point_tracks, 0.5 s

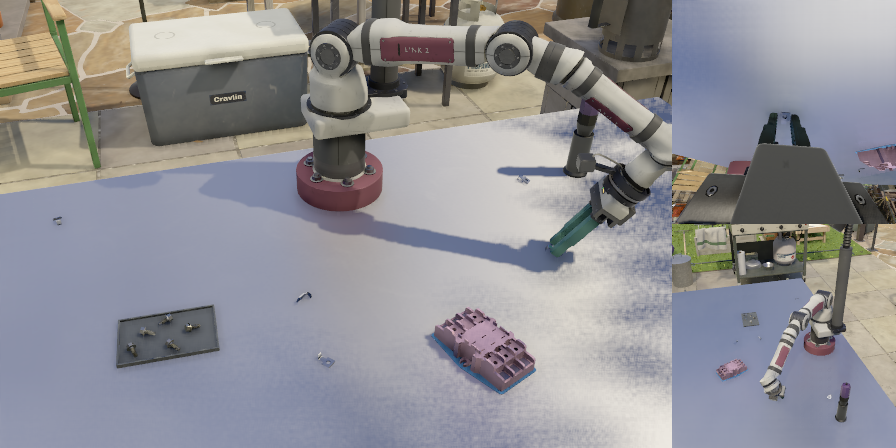R 385 35 1171, -50 62 60, -23 58 -78, 19. Camera 744, -1 -80 -59
0: (608.9, 198.9, 1.098)
1: (556.9, 236.8, 1.186)
2: (557.6, 250.3, 1.155)

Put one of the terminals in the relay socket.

0: (608.9, 199.0, 1.098)
1: (557.0, 238.0, 1.183)
2: (557.7, 249.5, 1.157)
